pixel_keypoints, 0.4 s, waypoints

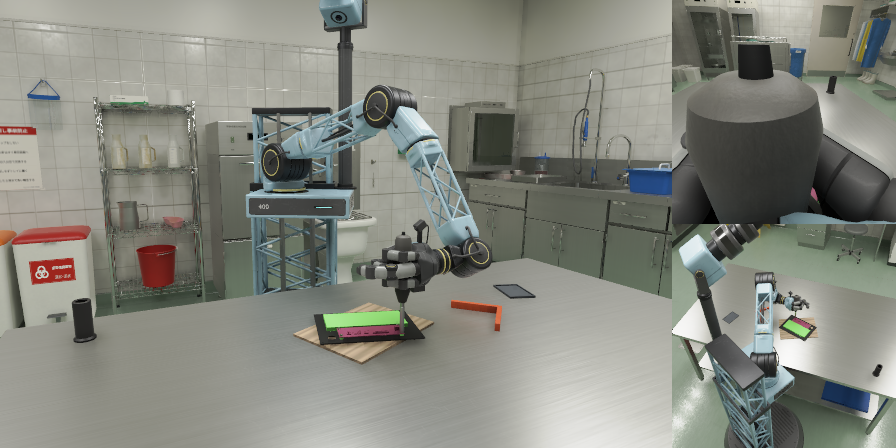R 62 100 975, -93 6 -36, -36 -14 92, 0, tips 0 -1 169, 30 -38 66, 0 -18 100, -30 -37 65. Base. Camera 444, 0 -98 -17

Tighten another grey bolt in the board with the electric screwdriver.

R571556503525569504522566504t500520491i500546460m500504427r500551457 B500500500
